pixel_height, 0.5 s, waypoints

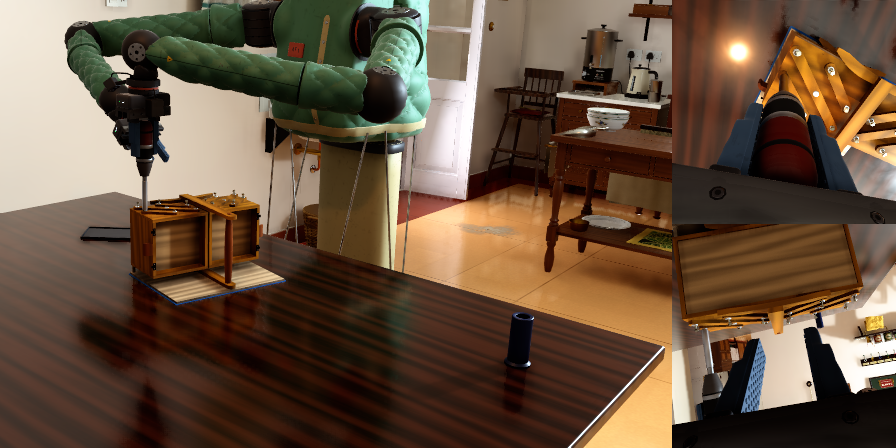R -417 394 1925, 61 56 -57, 68 0 73, 33. L -396 333 1701, -1 100 0, 60 0 80, 35. Camera 631, 1 27 96, 100 -5 0

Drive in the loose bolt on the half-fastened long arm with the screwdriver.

R156156237500500500500 L143150295500500500490
